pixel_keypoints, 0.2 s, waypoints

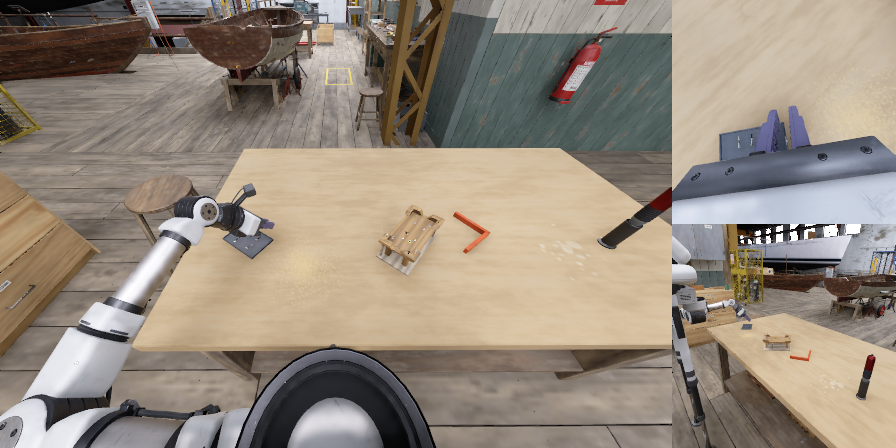R -210 -1 683, 38 11 92, 83 39 -40, 15. Base. Head 0 46. Camera 591, 0 -69 -72

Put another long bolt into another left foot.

R387505540417500530424506531 B500500500
